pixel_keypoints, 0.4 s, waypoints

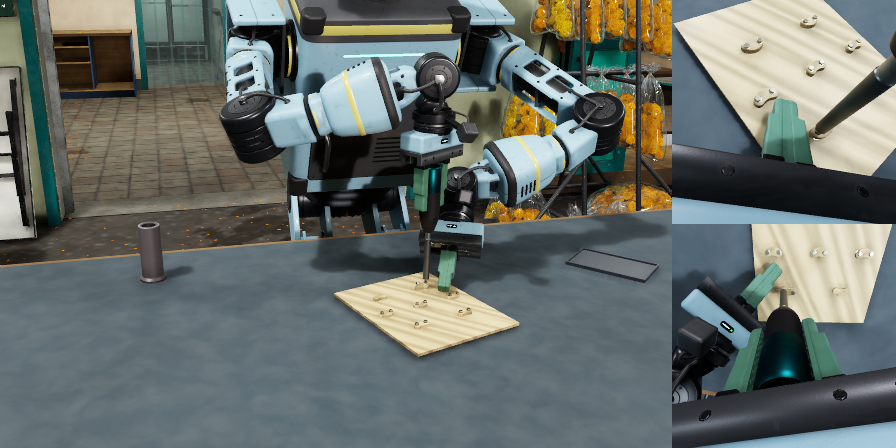R 158 -39 1179, -1 94 33, -72 23 -66, 35. L 188 103 1212, -22 80 -56, -96 -9 26, 0. Base. Camera 513, 0 -95 -32

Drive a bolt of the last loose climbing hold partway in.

R595364501600464498583472504 L615507501601590502612592502 B500500500
